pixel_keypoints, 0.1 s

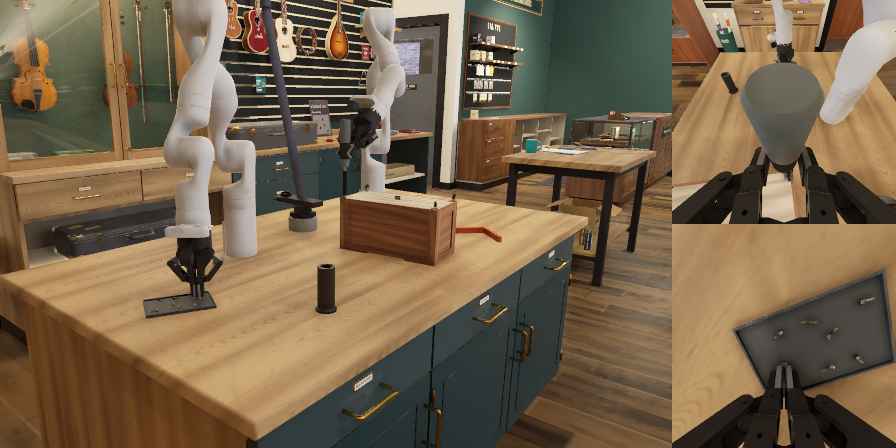R -317 147 1206, -1 97 24, -100 0 -4, 2. L 34 -218 1548, -49 76 -42, -77 -15 62, 30. Camera 464, 1 -97 -24

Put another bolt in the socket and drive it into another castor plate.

R358520500365595500359594500 L529348500508390494513391506
